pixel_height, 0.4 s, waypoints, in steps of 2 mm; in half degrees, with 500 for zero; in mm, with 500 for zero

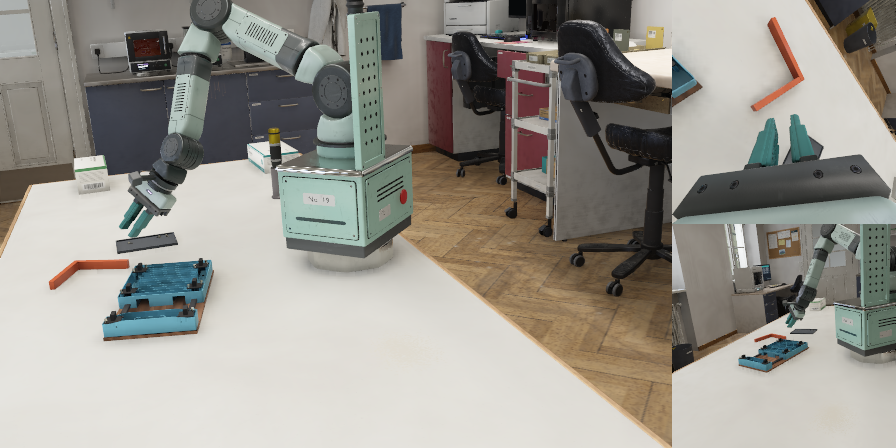R -511 501 1660, -64 77 -3, -72 -58 38, 20. Camera 1347, -2 30 95, 100 6 0

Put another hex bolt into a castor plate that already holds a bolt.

R133222422475543513500
